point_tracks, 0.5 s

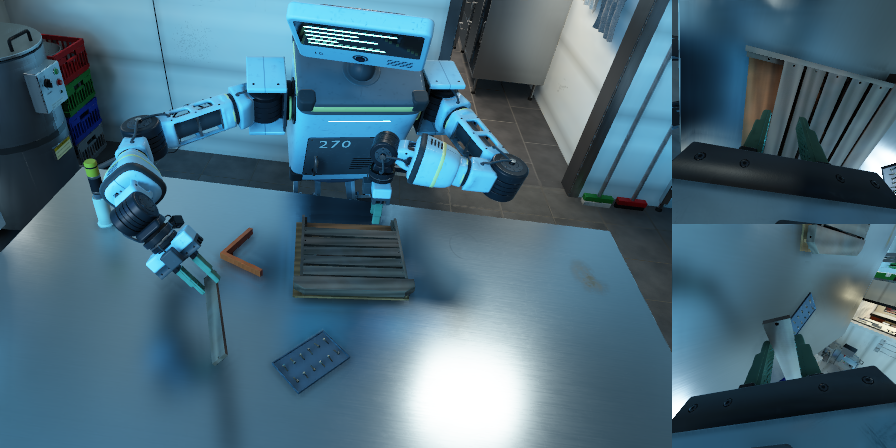R -277 126 1074, 63 71 32, 77 -63 -12, 30. L 109 -26 1374, -7 78 62, 3 62 -78, 36. Base. Camera 937, 7 -78 -63
0: (165.8, 243.0, 1.036)
1: (198.4, 288.6, 1.077)
2: (215.5, 274.2, 1.071)
10: (379.8, 177.1, 1.300)
11: (375.3, 219.8, 1.352)
12: (373.4, 207.4, 1.396)
base: (0.000, 0.000, 0.000)

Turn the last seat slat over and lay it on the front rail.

0: (215.3, 240.8, 1.036)
1: (260.1, 275.8, 1.068)
2: (268.9, 262.8, 1.062)
10: (394.5, 182.0, 1.253)
11: (380.4, 224.9, 1.308)
12: (374.4, 205.9, 1.356)
